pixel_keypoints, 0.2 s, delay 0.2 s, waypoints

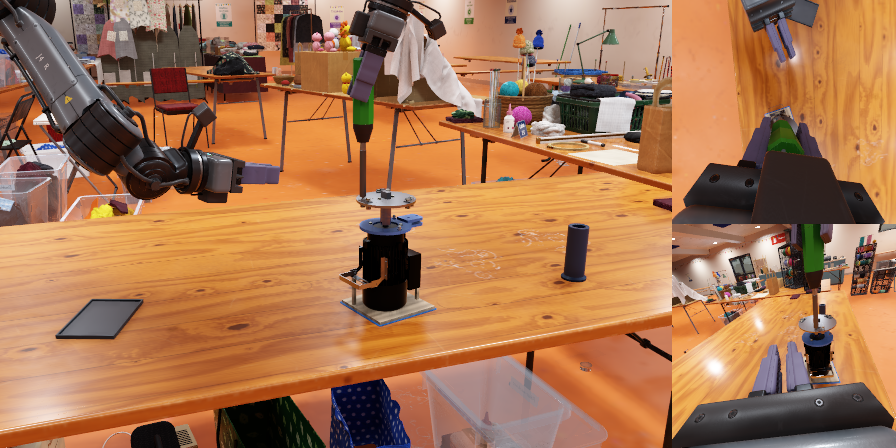R -110 -81 1047, 77 -2 64, 63 22 -75, 12. L 36 -211 1036, -34 91 24, -8 -28 96, 37. Base. Camera 1236, -1 -96 -29

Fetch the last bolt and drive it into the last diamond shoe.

R365420500 L548195501522305484523307518 B500500499
